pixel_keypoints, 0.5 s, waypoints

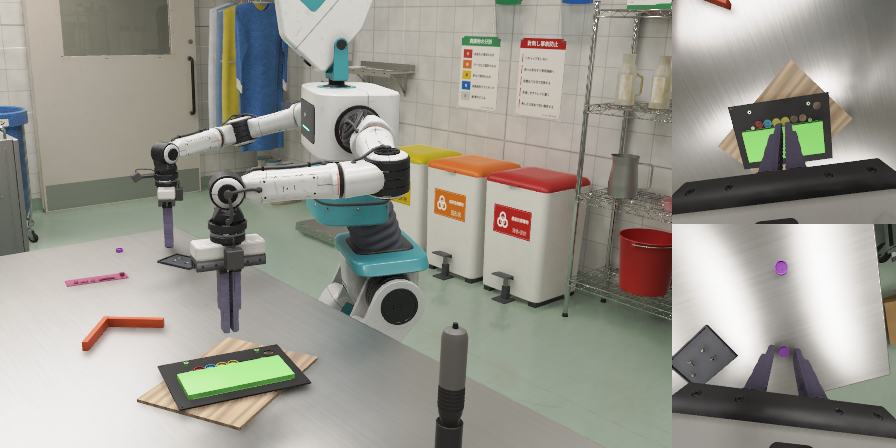R -487 49 2118, -2 96 26, -20 -26 94, 34. L -198 188 1357, -2 96 27, 91 -10 41, 5. Base. Camera 1400, 1 -96 -27

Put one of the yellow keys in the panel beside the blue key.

R332468501333532501334523501 L392555500401644500386648499 B500500500
